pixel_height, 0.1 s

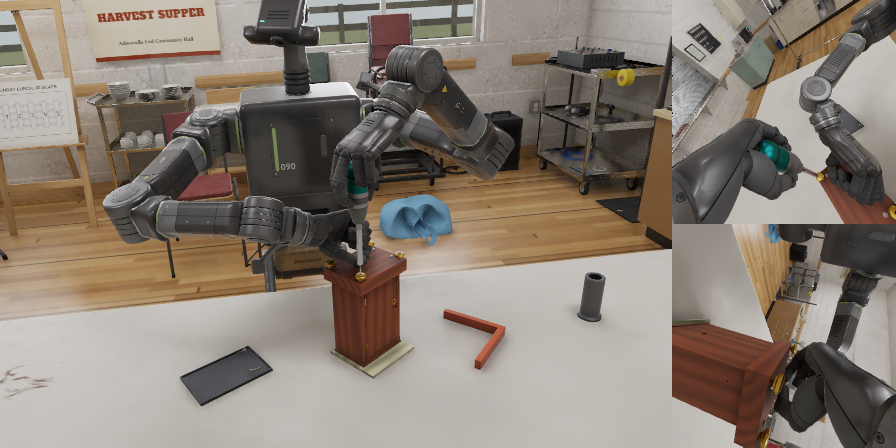R 41 453 870, 83 50 -26, 29 1 96, 0, tips 17 37 106, 18 57 108, 6 44 74, -10 40 66, -21 39 59. L 21 304 811, -3 100 -3, 79 4 61, 28, tips 16 -27 124, 24 -69 125, 7 -70 125, -11 -42 56, -22 -42 51. Base. Camera 654, -2 40 92, 100 5 0

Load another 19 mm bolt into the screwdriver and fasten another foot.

R370259202t500500500i500499500m500500499r500500500l500501499 L357195350500500500485t502485496i499508498m500508497r500500500l501500501 B500500500
